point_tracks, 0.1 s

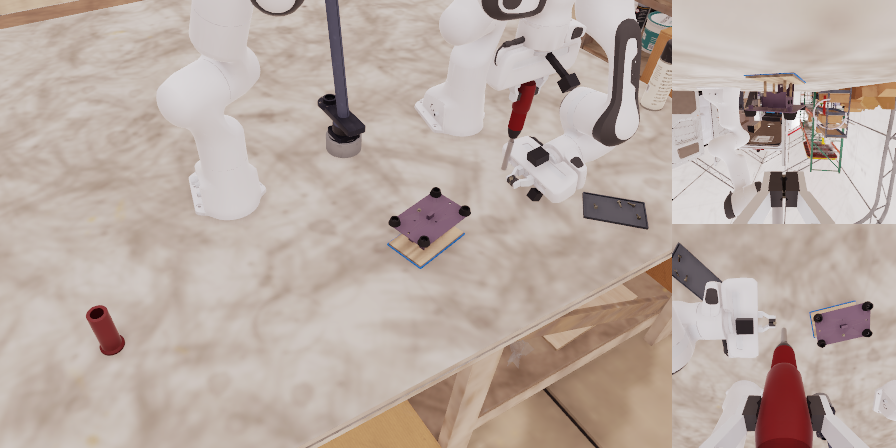R 382 -268 1125, -1 72 70, -88 33 -35, 37. L 416 -101 1299, -88 45 -13, 42 64 -64, 3. Camera 1705, 0 -72 -70
0: (539.7, 33.8, 1.041)
1: (534.8, 87.1, 1.135)
2: (513.3, 94.1, 1.115)
10: (555.9, 157.6, 1.315)
11: (516.2, 182.6, 1.292)
12: (510.2, 176.9, 1.307)

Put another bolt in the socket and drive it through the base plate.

0: (545.5, 33.6, 1.045)
1: (538.8, 87.2, 1.137)
2: (521.3, 93.1, 1.120)
10: (552.6, 159.0, 1.318)
11: (512.4, 181.9, 1.293)
12: (507.1, 176.9, 1.306)
